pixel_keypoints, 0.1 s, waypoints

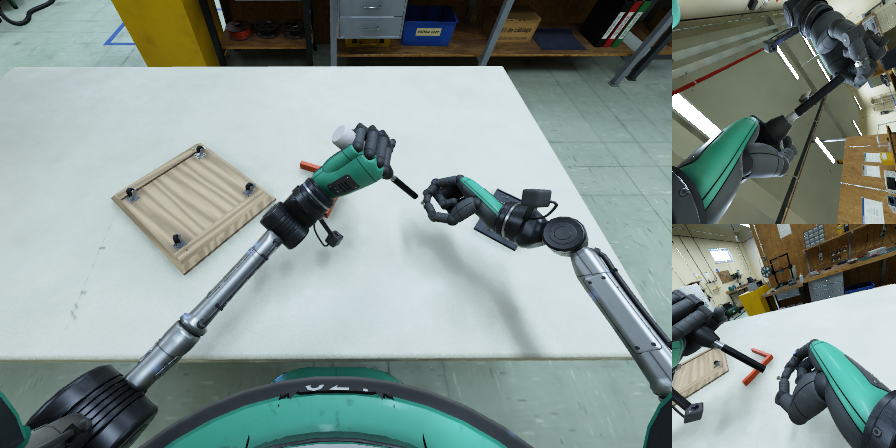R 166 -34 549, -83 23 51, 5 -88 48, 0, tips 18 41 106, 19 53 107, 7 45 63, -10 43 56, -22 42 51. L 72 -155 468, 36 -88 31, -74 -7 67, 0, tips 35 -64 102, 20 -37 68, 6 -36 68, -9 -32 63, -22 -31 61. Base. Head 0 52. Camera 562, 0 -54 -84

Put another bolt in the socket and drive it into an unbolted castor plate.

R651441492583477494582464494t501506497i501495498m500500500r500500500l501499501 L519450498537361501548357501t500498500i501492488m499492492r499491491l500492487 B500499500 E500500
